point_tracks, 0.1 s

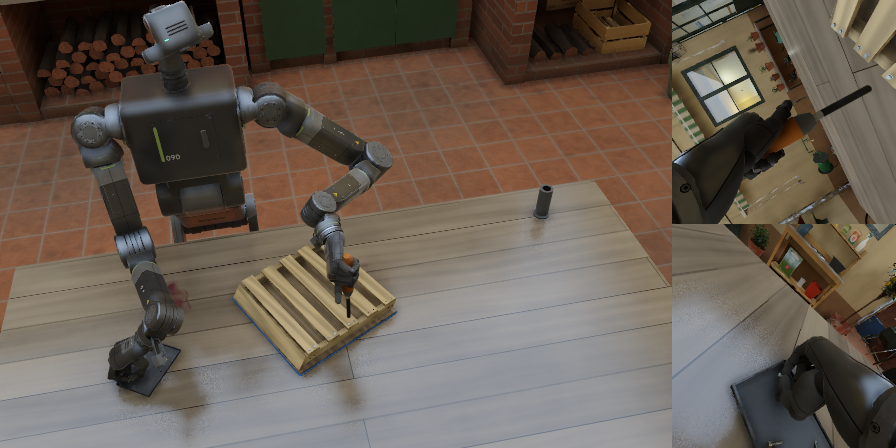R -513 388 1691, -6 75 66, -97 12 -22, 0, tips 18 41 105, 19 54 107, 7 44 67, -10 41 60, -21 41 54. L 73 140 1583, 86 49 -13, 47 -67 57, 0, tips 66 -96 78, 22 -30 72, 6 -28 61, -11 -27 54, -28 -39 69. Base. Camera 1415, -4 -73 -68
0: (121.8, 348.8, 1.611)
1: (133.1, 378.2, 1.693)
2: (124.8, 379.6, 1.689)
3: (0.018, 0.041, 0.105)
4: (0.019, 0.054, 0.107)
5: (0.007, 0.044, 0.067)
6: (-0.010, 0.041, 0.060)
7: (-0.021, 0.041, 0.054)
10: (322.1, 257.4, 1.598)
11: (368.2, 279.9, 1.589)
12: (364.4, 286.2, 1.578)
13: (0.066, -0.096, 0.078)
14: (0.022, -0.030, 0.072)
15: (0.006, -0.028, 0.061)
16: (-0.011, -0.027, 0.054)
17: (-0.028, -0.039, 0.069)
base: (0.000, 0.000, 0.000)

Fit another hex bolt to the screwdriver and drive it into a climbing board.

0: (120.4, 346.1, 1.605)
1: (132.7, 375.4, 1.688)
2: (124.4, 377.2, 1.683)
3: (0.018, 0.043, 0.105)
4: (0.019, 0.052, 0.106)
10: (315.5, 254.2, 1.585)
11: (361.6, 277.6, 1.576)
12: (357.7, 283.8, 1.564)
13: (0.064, -0.095, 0.080)
14: (0.022, -0.029, 0.067)
15: (0.006, -0.031, 0.059)
16: (-0.011, -0.028, 0.051)
17: (-0.028, -0.040, 0.067)
